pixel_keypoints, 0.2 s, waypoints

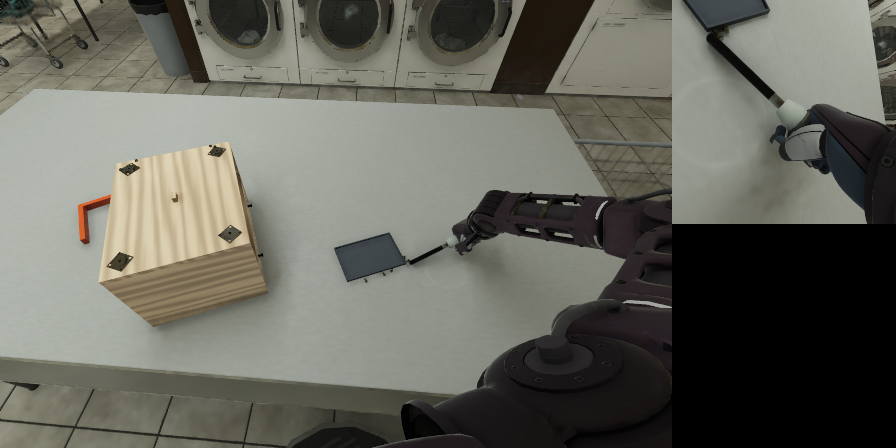R 316 68 756, 37 74 56, -30 -48 83, 0, tips 30 53 86, 17 30 59, 5 29 59, -8 25 55, -18 25 54. Base. Head -26 51. Camera 648, 0 -62 -78

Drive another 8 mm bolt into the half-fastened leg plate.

R624483499634543500629536500t499502499i501509487m499509491r498510491l501509486 B500500500 E501500
